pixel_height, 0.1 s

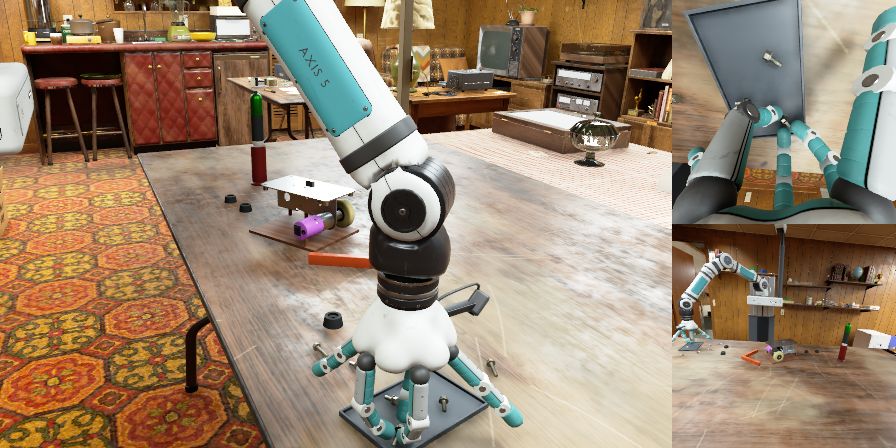R 70 416 517, 0 100 0, -40 0 -92, 17, tips 0 -17 147, 112 -37 130, 10 13 146, -10 13 146, -111 -36 131. Base. Camera 437, 0 35 94, 100 0 0

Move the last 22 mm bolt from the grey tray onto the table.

R398422018500500500501t500500500i500500500m500500500r500500500l498499498 B500500500
